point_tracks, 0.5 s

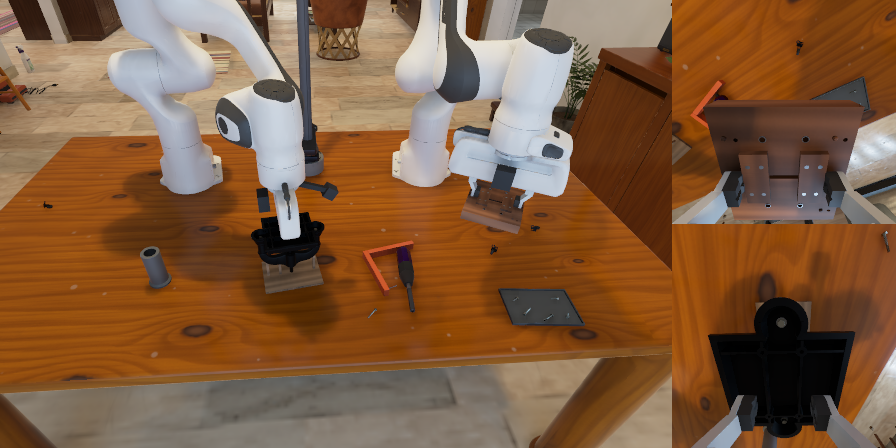R -104 -3 824, -1 78 63, 22 61 -76, 45. L 309 -55 757, -1 78 63, 90 28 -33, 65. Camera 669, 1 -78 -63
0: (280.9, 172.1, 0.749)
1: (283.5, 212.3, 0.849)
2: (287.2, 231.3, 0.799)
10: (514.9, 137.3, 0.681)
11: (519.5, 200.2, 0.743)
12: (473.8, 188.9, 0.770)

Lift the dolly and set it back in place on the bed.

0: (242.2, 152.5, 0.703)
1: (253.1, 197.1, 0.803)
2: (247.4, 216.8, 0.753)
10: (515.0, 137.0, 0.681)
11: (517.2, 199.4, 0.744)
12: (476.2, 189.2, 0.769)
